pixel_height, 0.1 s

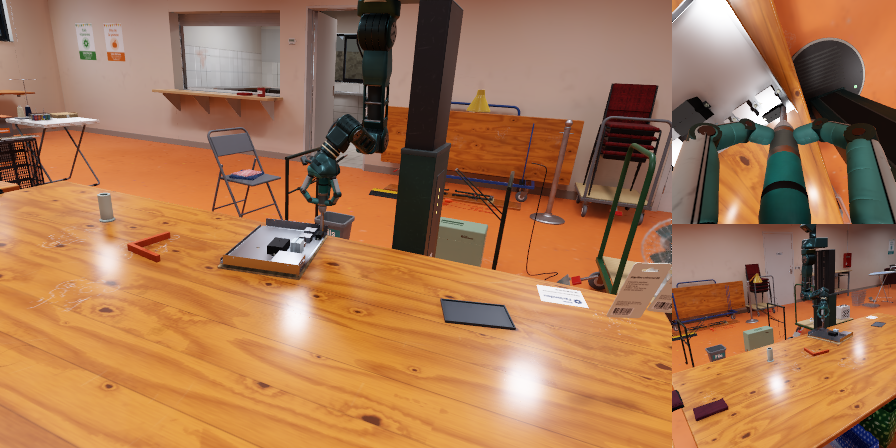R -23 377 1235, 0 100 2, 96 -1 26, 24, tips 0 -21 136, 17 10 136, -17 10 136. Base. Camera 494, 2 34 94, 100 -5 0

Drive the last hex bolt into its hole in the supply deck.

R322204113500500500485t500511492i477494484m522491482 B500500500
